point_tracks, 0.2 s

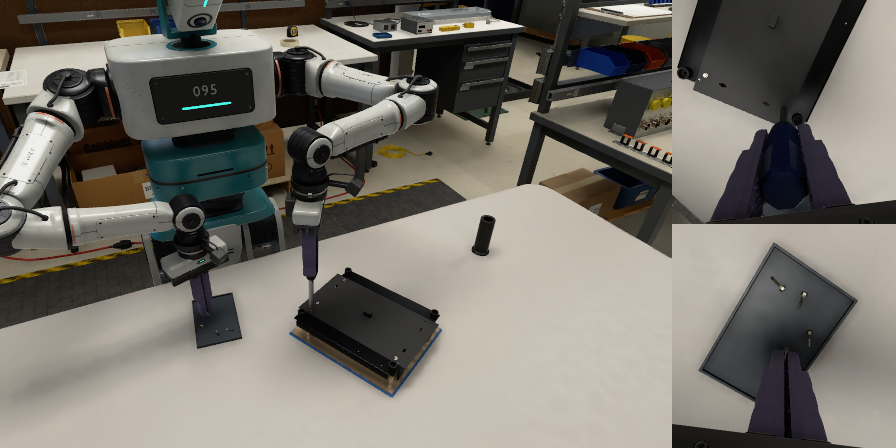R -297 192 1042, -2 83 56, -73 37 -57, 2. L -52 82 941, -3 83 56, -8 55 -83, 29. Base. Camera 782, 2 -82 -57
0: (196.2, 266.6, 0.975)
1: (208.2, 305.4, 1.048)
2: (199.7, 309.9, 1.036)
10: (309.2, 214.0, 0.875)
11: (308.1, 270.8, 0.921)
12: (311.0, 255.9, 0.962)
base: (0.000, 0.000, 0.000)

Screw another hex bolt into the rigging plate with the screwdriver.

0: (193.2, 262.4, 0.960)
1: (205.7, 302.5, 1.032)
2: (198.1, 307.1, 1.020)
10: (309.8, 216.7, 0.879)
11: (309.4, 268.5, 0.938)
12: (310.6, 262.3, 0.954)
